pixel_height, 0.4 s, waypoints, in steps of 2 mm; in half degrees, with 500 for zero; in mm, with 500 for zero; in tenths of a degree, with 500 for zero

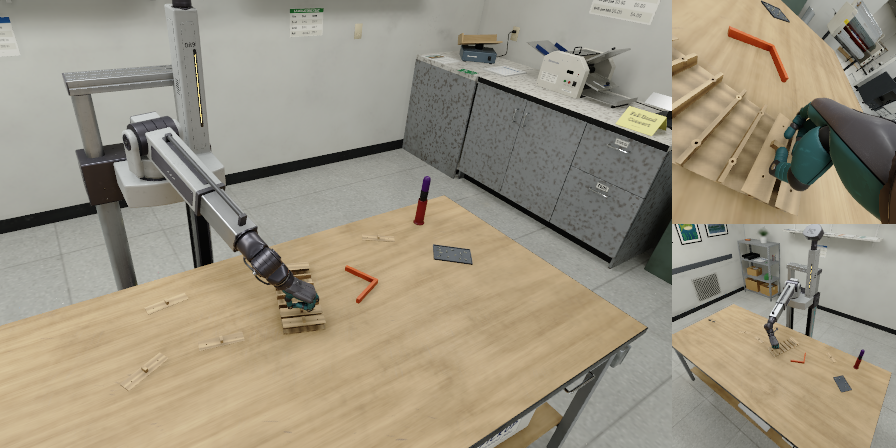R -42 1014 1052, -2 100 0, 99 2 17, 2, tips 18 32 104, 18 63 105, 7 36 87, -9 32 78, -18 32 70. Base. Camera 1815, 4 55 84, 100 -6 0

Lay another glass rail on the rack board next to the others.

R300304410500499500500t500500500i501500500m500500500r500500500l500500499 B500500500
